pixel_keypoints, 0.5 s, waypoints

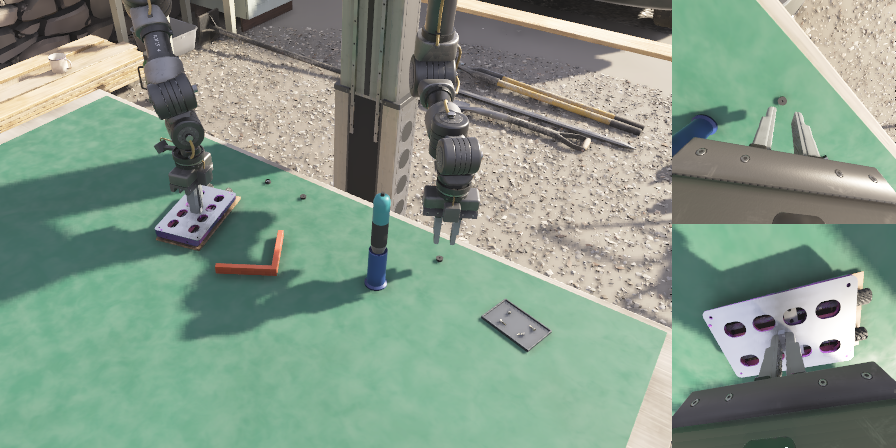R -325 -42 1443, -2 78 63, 33 -59 74, 7. L 234 29 1337, -2 78 63, 100 7 -6, 24. Base. Camera 926, 2 -78 -63

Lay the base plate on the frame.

R353408502358476503361469499 L614452500 B500500500
